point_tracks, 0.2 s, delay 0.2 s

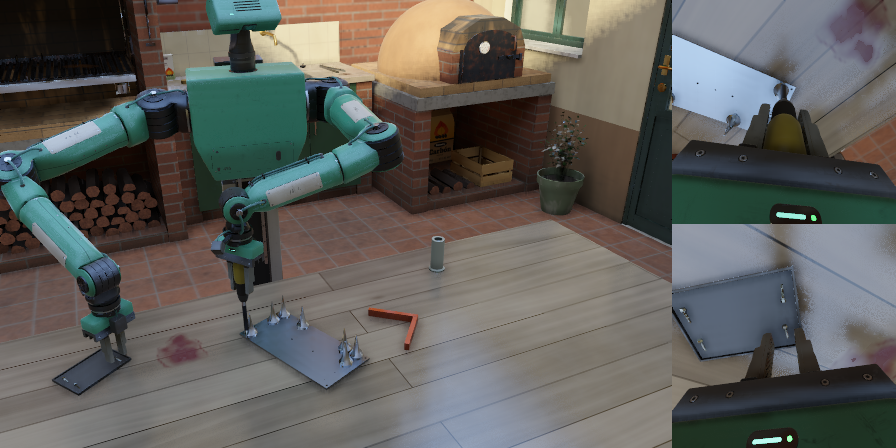R -523 306 1395, 2 91 42, 53 -37 77, 26. L -226 150 1414, 0 92 39, -86 -20 47, 34. Base. Camera 1637, -2 -91 -42
0: (105.5, 309.4, 1.344)
1: (107.0, 357.3, 1.377)
2: (122.7, 347.0, 1.412)
10: (237.7, 239.8, 1.367)
11: (232.3, 282.4, 1.427)
12: (250.0, 287.9, 1.402)
base: (0.000, 0.000, 0.000)

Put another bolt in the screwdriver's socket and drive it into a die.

0: (107.4, 310.1, 1.344)
1: (108.9, 358.0, 1.378)
2: (124.4, 347.6, 1.413)
10: (237.6, 239.6, 1.367)
11: (237.7, 283.8, 1.419)
12: (244.4, 285.9, 1.409)
